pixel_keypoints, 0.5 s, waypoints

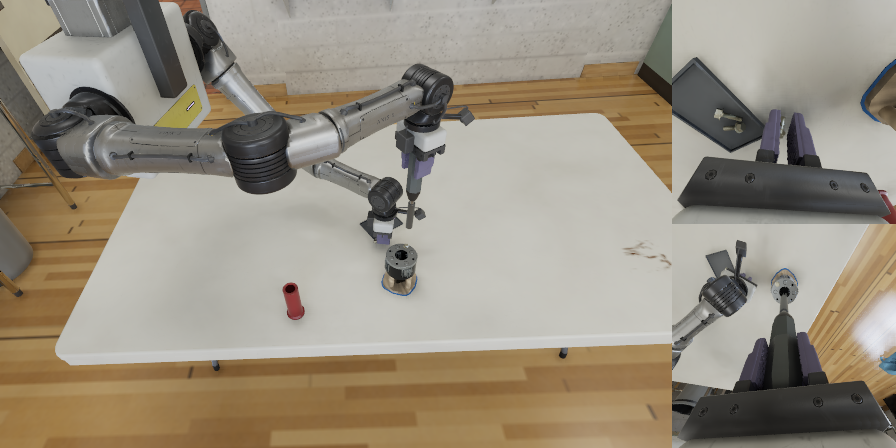R 170 -122 862, 4 70 71, 50 60 -62, 32. L 143 40 1218, 6 69 72, -20 72 -67, 13. Base. Camera 940, -6 -69 -72

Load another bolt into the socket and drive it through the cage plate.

R585336499574406491584417507 L547483509546531508547519508 B500500500
